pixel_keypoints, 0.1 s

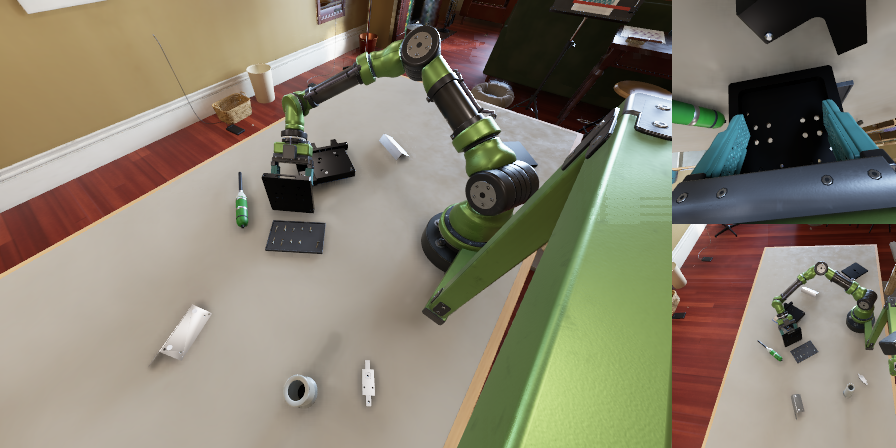R -122 -92 656, -8 98 16, 99 9 -6, 80. Camera 537, 0 -59 -81

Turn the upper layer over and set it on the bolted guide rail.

R457377489434442490475448489
